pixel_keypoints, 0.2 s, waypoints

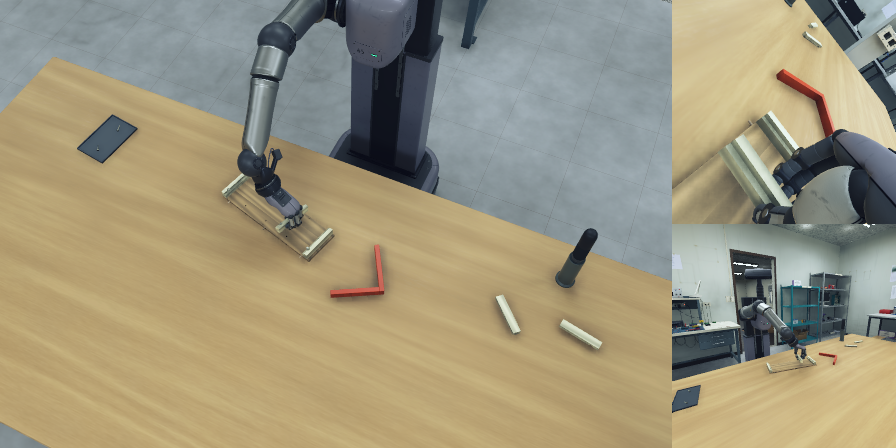R -113 -13 1784, 1 53 85, 79 51 -33, 11, tips 12 24 105, 18 48 105, 3 47 105, -10 44 102. Base. Camera 1552, -1 -53 -85

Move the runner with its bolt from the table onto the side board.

R455460504454498503462503505t500512496i499494498m500499500r500497499 B500500500
